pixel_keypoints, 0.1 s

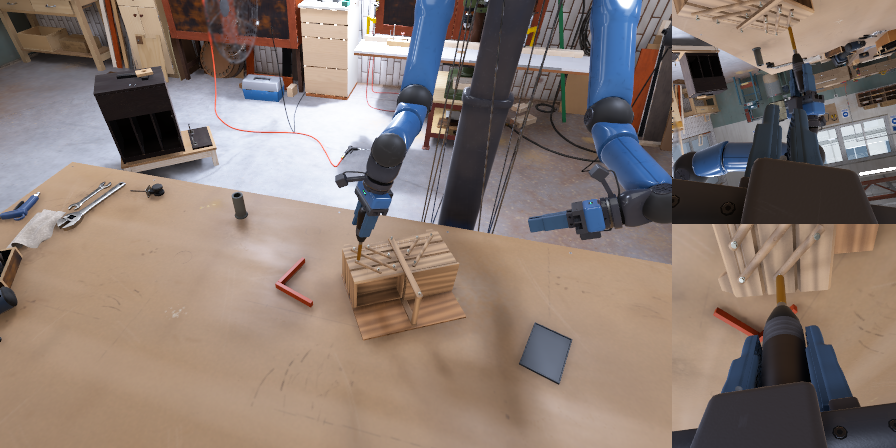R 65 6 1023, -23 76 61, 33 65 -68, 36. L 435 0 878, -83 17 52, -49 22 -85, 10. Base. Camera 948, -1 -75 -67

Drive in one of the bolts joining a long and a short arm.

R534445503521499491524506515 L761483500696502497697496503 B500500500
